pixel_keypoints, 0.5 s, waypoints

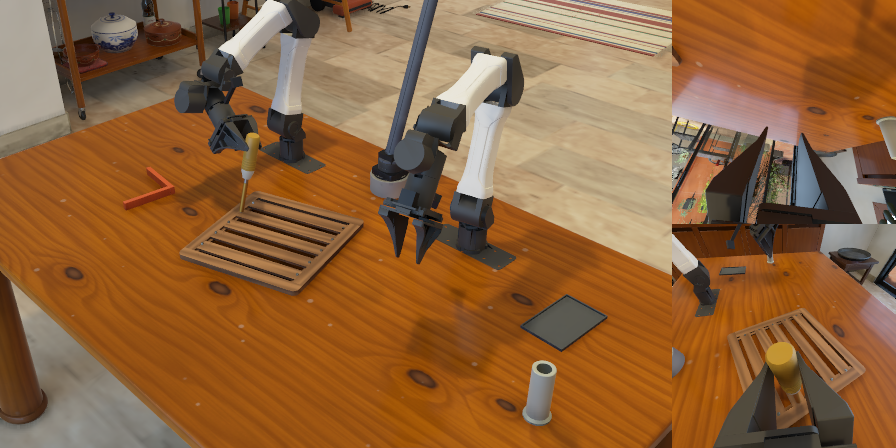R -187 -176 1852, 47 80 -37, -77 18 -61, 31. L 137 58 1547, -30 96 3, 85 27 -46, 40. Camera 1026, -2 -84 -54

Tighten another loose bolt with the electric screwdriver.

R371327497406377492391385498 L591453500586551500558537500
